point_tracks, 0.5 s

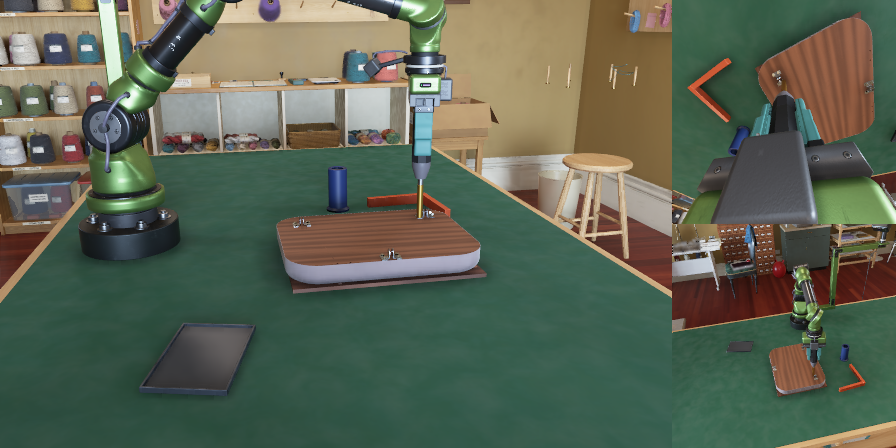R 148 -134 1049, 1 95 32, -9 32 -95, 32. Camera 375, -1 -95 -32
0: (423.2, 73.5, 1.011)
1: (420.4, 142.2, 1.074)
2: (421.8, 148.1, 1.024)

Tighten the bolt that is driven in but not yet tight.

0: (423.0, 72.6, 1.010)
1: (420.8, 143.0, 1.058)
2: (421.3, 145.3, 1.038)
